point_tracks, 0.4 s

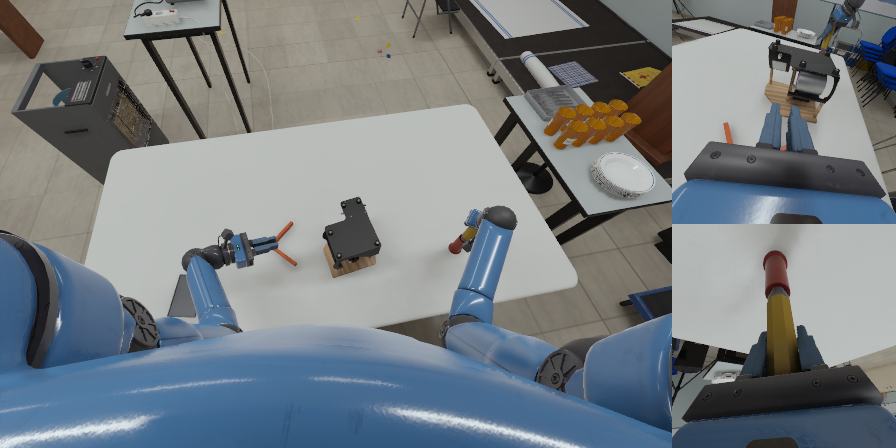R 464 4 909, 23 6 97, -87 -44 23, 36. L -201 61 875, 88 -21 42, 39 82 -42, 14. Base. Camera 977, 0 -46 -89
0: (485.6, 221.9, 0.793)
1: (483.1, 228.0, 0.903)
2: (466.4, 220.4, 0.916)
10: (233.1, 251.4, 0.824)
11: (273.7, 246.5, 0.868)
12: (270.6, 237.6, 0.882)
base: (0.000, 0.000, 0.000)

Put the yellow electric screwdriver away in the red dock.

0: (485.2, 222.5, 0.795)
1: (486.3, 230.1, 0.902)
2: (462.6, 219.3, 0.921)
10: (233.0, 251.6, 0.824)
11: (273.6, 246.6, 0.867)
12: (270.5, 237.7, 0.882)
